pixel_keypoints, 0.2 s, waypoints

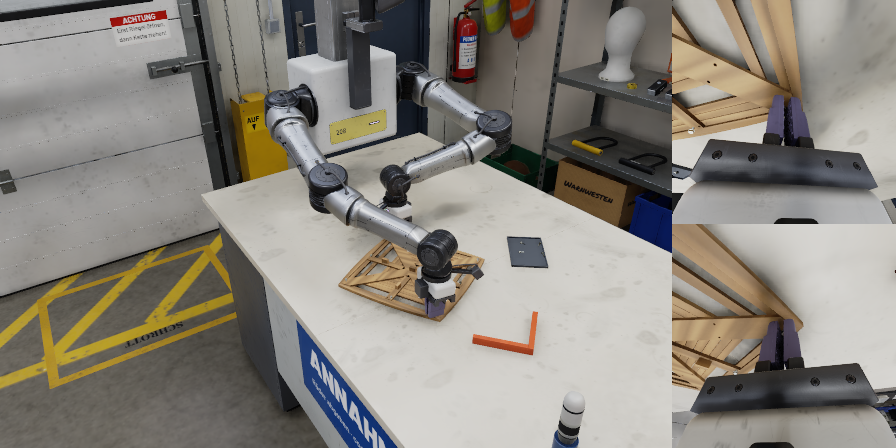R 238 207 1339, 5 86 51, 34 46 -82, 5. L 177 26 1655, 6 86 50, -50 -41 76, 6. Base. Camera 896, -6 -86 -51

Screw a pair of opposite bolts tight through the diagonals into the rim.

R599565500593618505600633496 L558465505556516503559519507 B500500500
